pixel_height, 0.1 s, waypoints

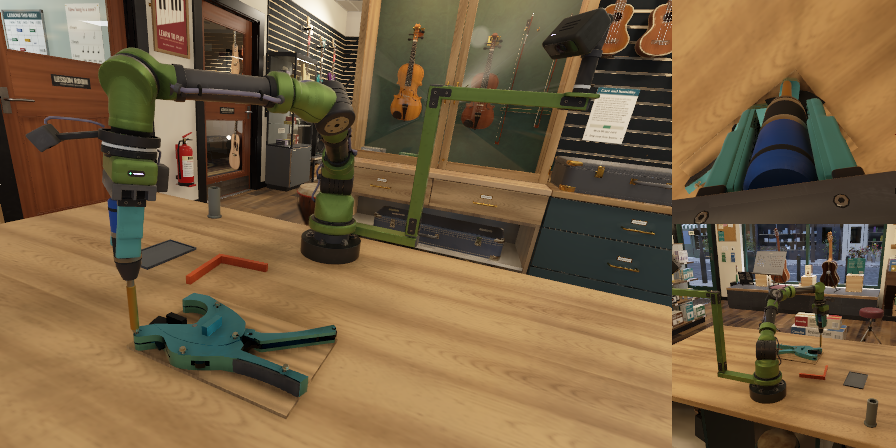R -277 204 448, -10 99 -8, -62 0 78, 37. Camera 388, 3 31 95, 100 -9 0

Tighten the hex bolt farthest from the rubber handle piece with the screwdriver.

R124243182501500500463
